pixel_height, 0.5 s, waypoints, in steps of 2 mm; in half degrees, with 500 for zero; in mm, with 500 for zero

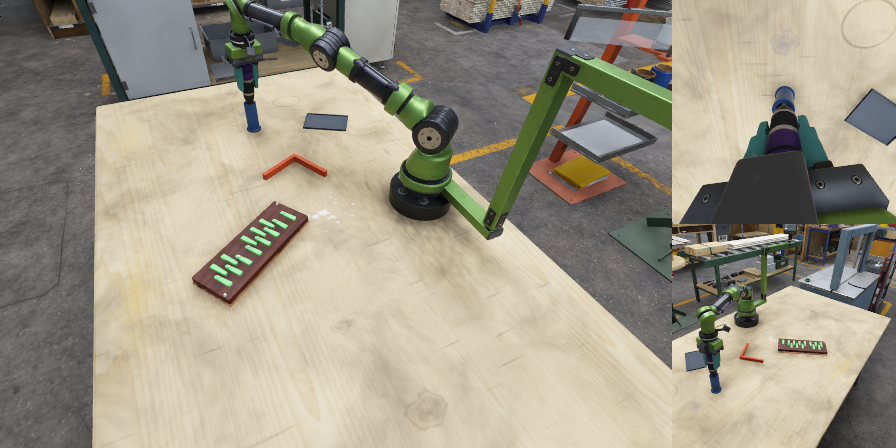R -268 512 1093, -6 100 4, 82 3 57, 37. Camera 1430, 1 72 70, 100 -1 0

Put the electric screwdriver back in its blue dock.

R247086454499500498490
